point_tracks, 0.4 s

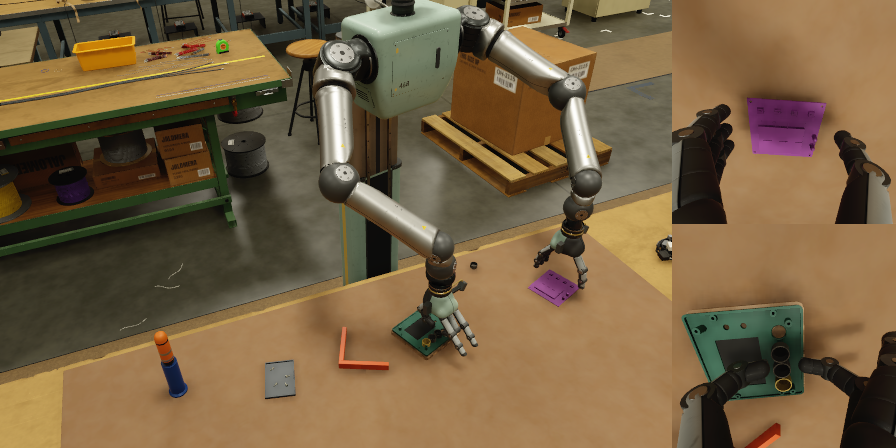R 280 292 1530, 8 82 57, 65 39 -65, 29, tips 0 -24 128, 23 102 129, 0 23 130, -23 103 129. L 669 142 1667, 4 80 60, 61 46 -65, 119, tips 0 69 145, 23 -68 147, 0 -68 147, -23 -68 147. Base. Camera 1190, -5 -81 -59
0: (438.7, 297.1, 1.462)
1: (430.6, 325.4, 1.546)
2: (444.4, 334.6, 1.514)
3: (0.000, -0.024, 0.128)
4: (0.023, 0.102, 0.129)
5: (0.000, 0.023, 0.130)
6: (-0.023, 0.103, 0.129)
10: (568.5, 239.1, 1.595)
11: (580.9, 283.0, 1.622)
12: (540.2, 259.0, 1.712)
13: (0.000, 0.069, 0.145)
14: (0.023, -0.068, 0.147)
15: (0.000, -0.068, 0.147)
16: (-0.023, -0.068, 0.147)
base: (0.000, 0.000, 0.000)

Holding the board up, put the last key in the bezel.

4: (0.023, 0.102, 0.130)
10: (567.2, 245.3, 1.610)
11: (579.7, 288.6, 1.637)
12: (539.0, 264.6, 1.727)
